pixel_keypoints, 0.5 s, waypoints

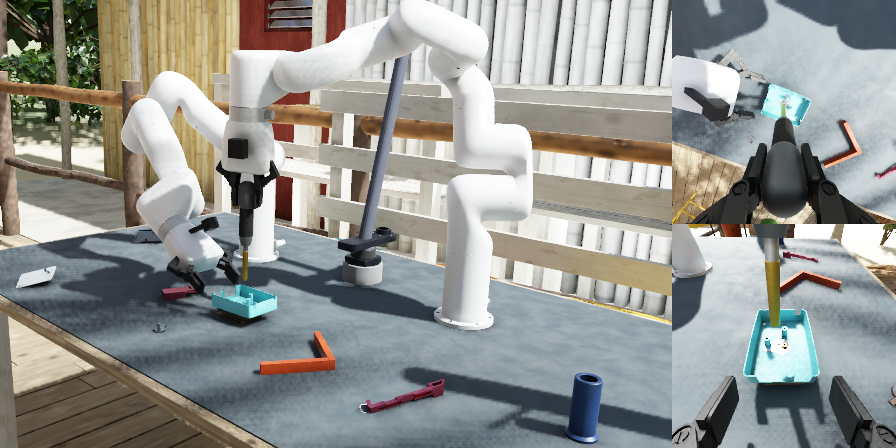R -255 122 1455, 65 64 -41, -63 15 -76, 89. L -180 -59 1365, -5 96 27, 95 13 -29, 35. Camera 518, 4 -97 -22

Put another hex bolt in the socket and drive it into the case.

R337480534372537528354543559 L416363485412449501403448485
